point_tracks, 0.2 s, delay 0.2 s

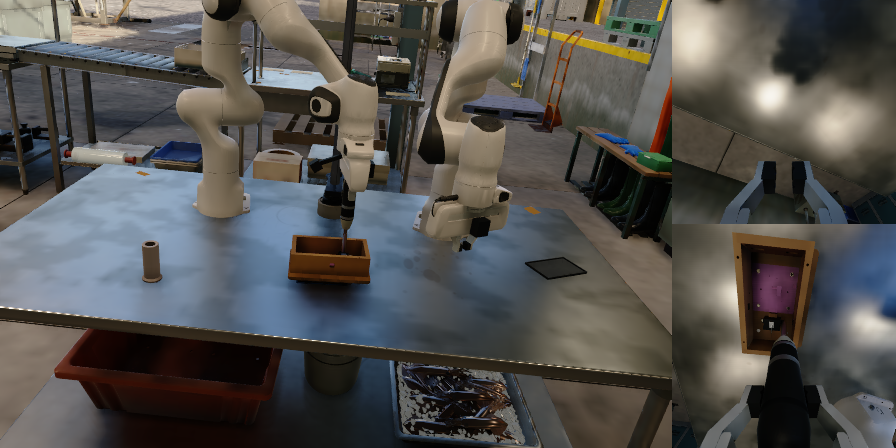R 36 -81 1368, -9 92 39, -13 -40 91, 34. L 285 48 1215, -9 91 40, 89 -11 44, 14. Camera 1460, 9 -91 -40
0: (353.9, 145.1, 1.321)
1: (350.7, 194.8, 1.344)
2: (347.4, 187.5, 1.392)
10: (471.7, 194.7, 1.167)
11: (467.5, 243.4, 1.223)
12: (455.8, 245.3, 1.208)

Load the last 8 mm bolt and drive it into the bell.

0: (354.3, 144.7, 1.320)
1: (350.9, 193.9, 1.346)
2: (348.1, 187.9, 1.386)
10: (471.7, 194.5, 1.167)
11: (467.5, 243.3, 1.223)
12: (455.7, 245.2, 1.208)
